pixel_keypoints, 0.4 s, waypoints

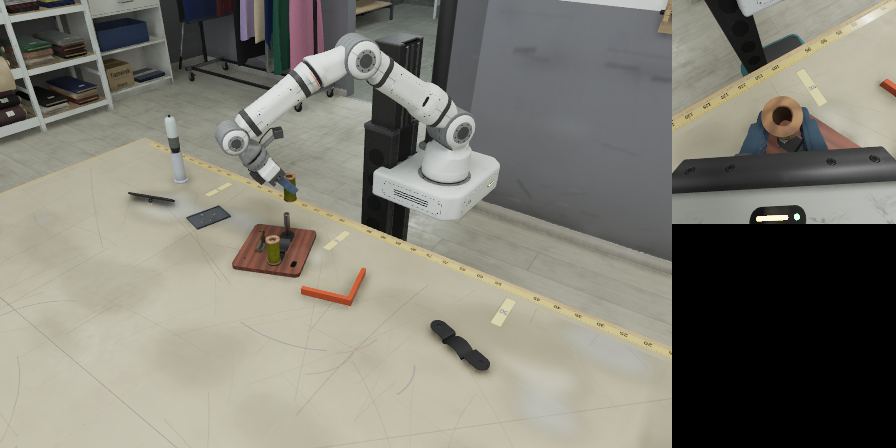R -126 -104 1359, 57 48 67, 46 49 -74, 33. Base. Camera 844, 0 -83 -55

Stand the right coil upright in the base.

R424406500452439491455445508 B485500500
